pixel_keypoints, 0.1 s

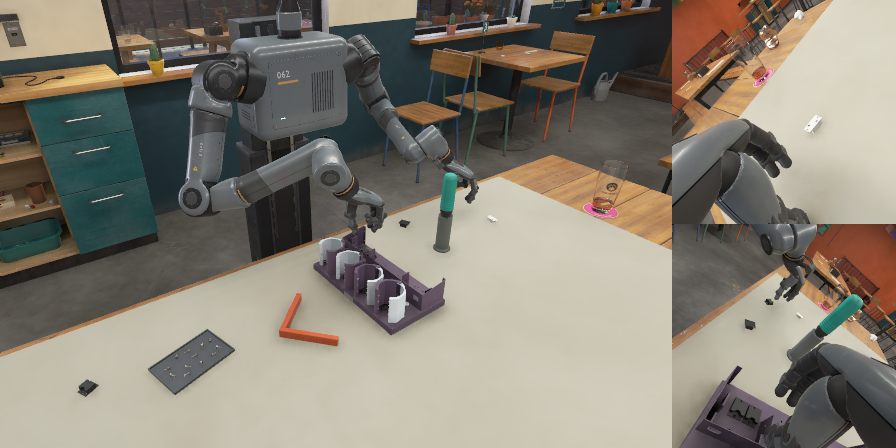R 72 8 1173, 2 86 51, 88 -25 39, 31, tips 17 23 124, 26 71 124, 6 71 125, -13 40 67. L 395 -82 1462, 2 86 51, -100 5 -6, 46, tips 17 -15 123, 26 -78 125, 6 -78 125, -13 -40 67. Base. Camera 731, -1 -86 -51

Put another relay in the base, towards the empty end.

R513436470502504474524498470t500500500i500500500m500500500r500500500 L626409500t500500500i500500500m500500500r500500500 B500500500
